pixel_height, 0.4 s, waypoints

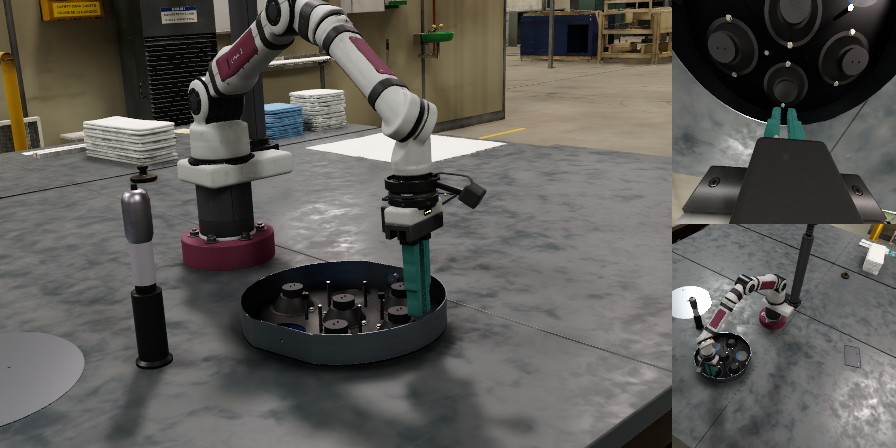R 92 380 948, 3 100 -2, 60 0 80, 10. Camera 435, -1 27 96, 100 5 0

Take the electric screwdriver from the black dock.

R416298063500496500501
